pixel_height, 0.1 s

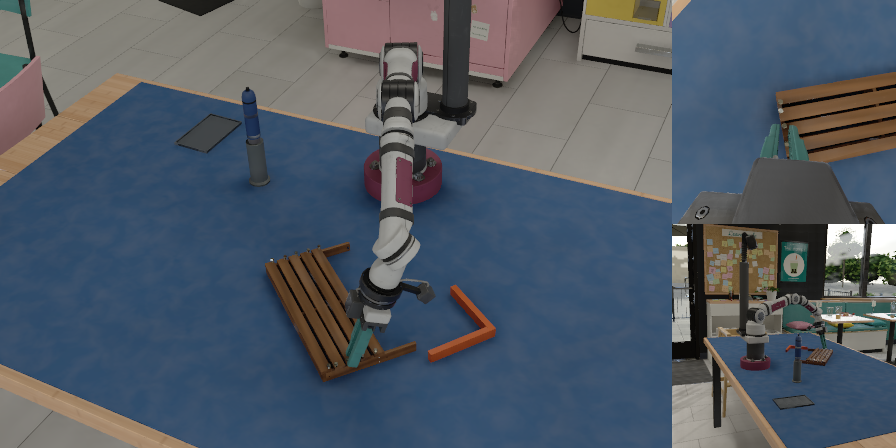R -32 1090 1038, -31 95 0, -11 -3 99, 12. Camera 1130, -3 61 79, 100 6 0

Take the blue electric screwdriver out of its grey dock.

R352350049500501500500
